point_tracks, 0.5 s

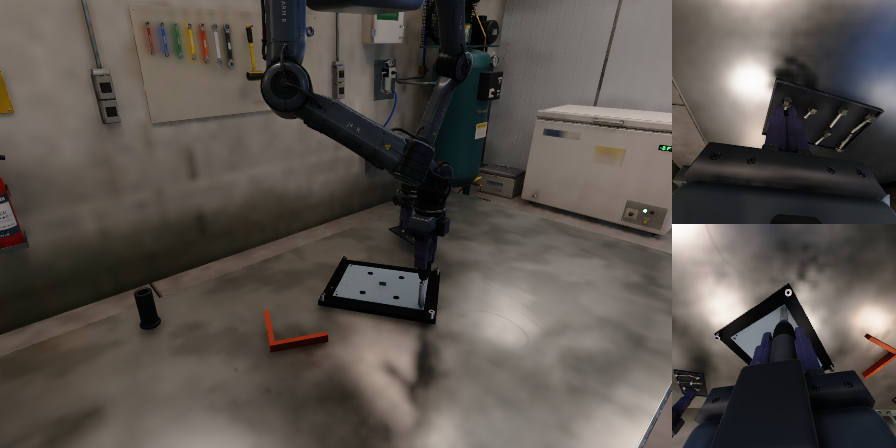R 210 85 929, 1 91 40, -61 33 -72, 32. L 253 2 1451, -9 93 34, 56 33 -76, 5. Base. Camera 608, -1 -92 -40
0: (427.7, 212.1, 0.880)
1: (428.4, 254.8, 0.947)
2: (418.7, 263.5, 0.910)
10: (408.5, 192.2, 1.410)
11: (405.6, 224.5, 1.442)
12: (401.0, 222.3, 1.461)
base: (0.000, 0.000, 0.000)

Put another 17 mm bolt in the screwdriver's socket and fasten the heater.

0: (427.6, 212.2, 0.882)
1: (427.4, 255.7, 0.945)
2: (419.5, 262.7, 0.915)
10: (408.9, 189.3, 1.405)
11: (405.6, 221.6, 1.438)
12: (401.8, 219.8, 1.453)
